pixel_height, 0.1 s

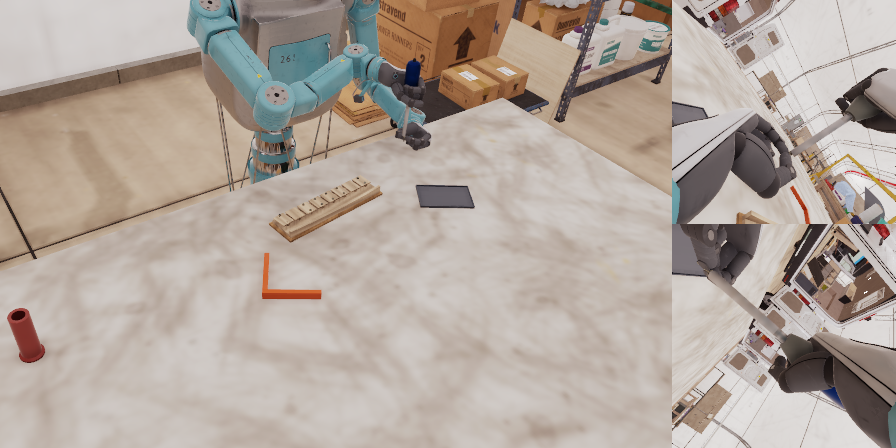R 245 768 1413, 24 2 -97, 97 -2 24, 0, tips 36 63 103, 19 36 70, 6 34 70. L 233 917 1467, -66 -24 -71, -73 2 68, 0, tips 18 -40 106, 19 -53 108, 7 -44 69. Base. Camera 1060, 4 64 77, 100 -6 0

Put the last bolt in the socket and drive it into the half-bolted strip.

R416099292500500500500t499502499i501511485m500510488 L401140140500500500501t500498499i500501499m500500500
